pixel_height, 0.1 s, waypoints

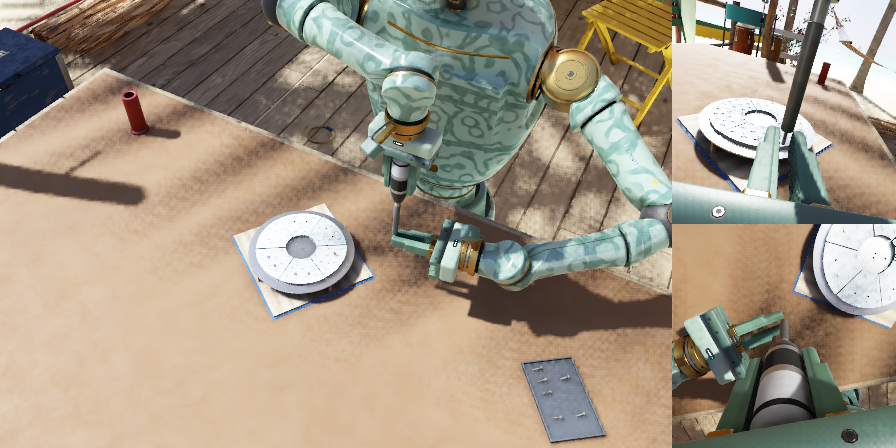R 110 715 731, 1 100 0, -87 1 50, 33. L 121 858 726, -93 7 37, 37 0 93, 10. Base. Camera 976, 0 75 66, 100 0 0

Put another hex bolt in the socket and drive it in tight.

R399181263500500500490 L403239119500500499499 B500501500
